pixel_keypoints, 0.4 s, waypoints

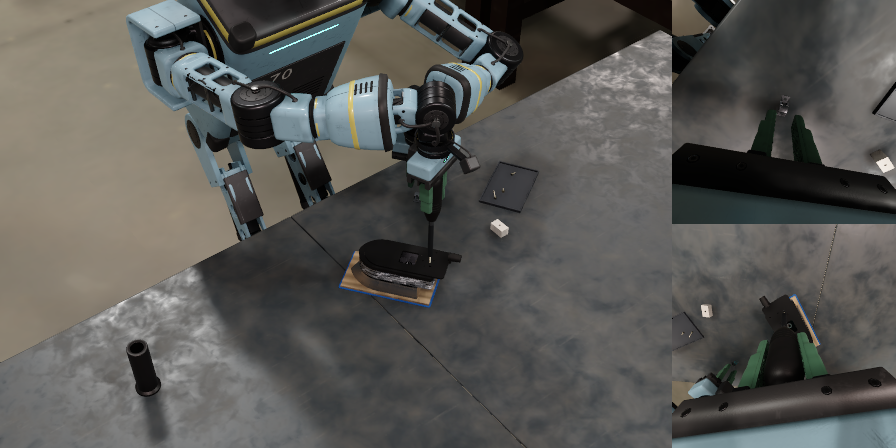R 179 -45 1712, 5 73 69, -57 58 -58, 35. L 183 -93 2056, 4 72 69, 95 19 -25, 22. Base. Camera 2164, -4 -72 -69

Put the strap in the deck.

R597386499597457493592467505 L582376502590442502572437502 B500500500
